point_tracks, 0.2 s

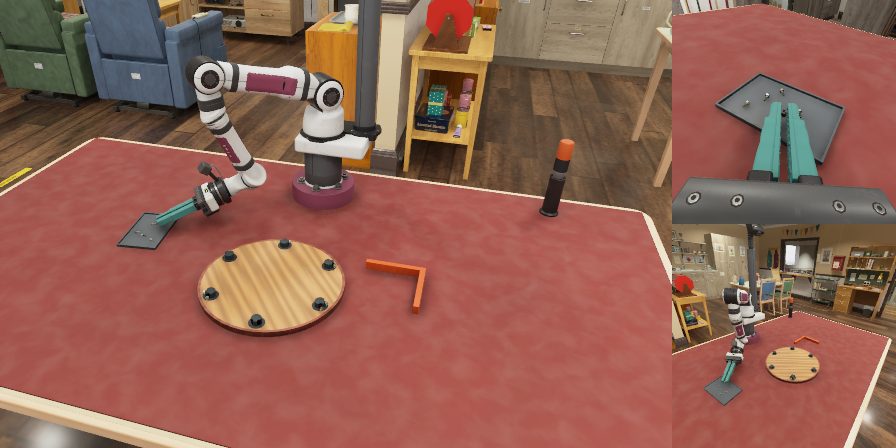R -426 -11 1298, -89 44 -10, -35 -51 79, 6. Camera 724, 1 -84 -54
0: (206.1, 197.2, 1.310)
1: (161.8, 221.3, 1.288)
2: (160.9, 216.0, 1.308)

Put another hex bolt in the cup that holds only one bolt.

0: (205.9, 185.0, 1.301)
1: (162.2, 210.6, 1.274)
2: (160.9, 206.9, 1.289)
